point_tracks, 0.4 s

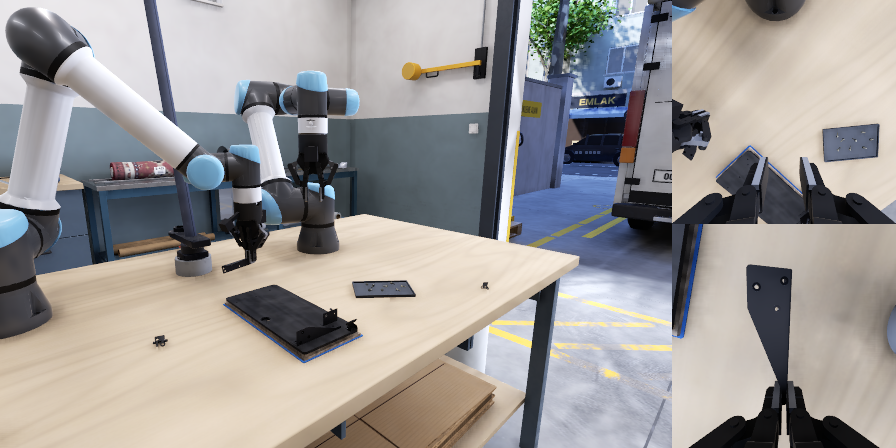R -238 83 1070, 0 98 22, -86 -11 50, 4. L -59 -84 1013, 0 98 22, 100 1 -5, 30. Camera 379, 0 -98 -22
0: (247.3, 210.7, 1.044)
1: (252.8, 253.5, 1.064)
2: (246.5, 252.3, 1.076)
10: (311.9, 144.7, 0.988)
11: (322.1, 191.1, 1.012)
12: (303.3, 191.0, 1.015)

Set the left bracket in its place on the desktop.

0: (247.8, 210.4, 1.043)
1: (253.0, 253.3, 1.063)
2: (247.6, 252.2, 1.073)
10: (312.0, 144.9, 0.987)
11: (318.4, 191.3, 1.012)
12: (307.1, 191.3, 1.013)
